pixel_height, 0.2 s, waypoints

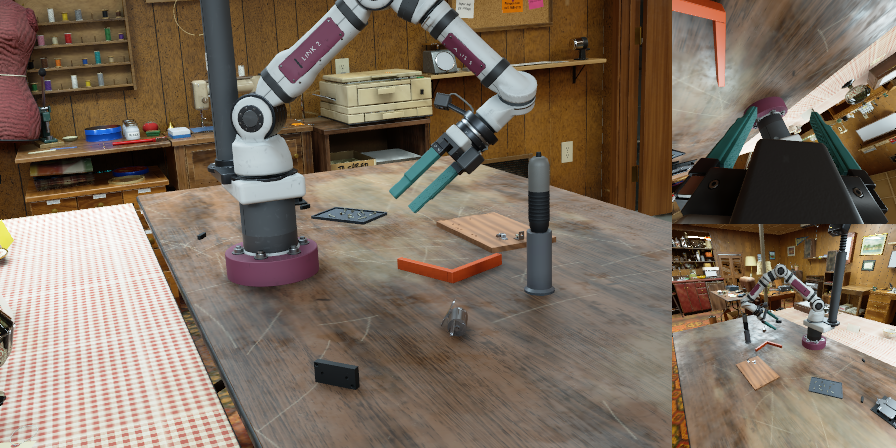R 98 299 1310, -76 65 -2, -39 -48 -78, 79. Camera 450, -2 25 97, 100 7 0

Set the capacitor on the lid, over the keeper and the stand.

R412203148504533491500
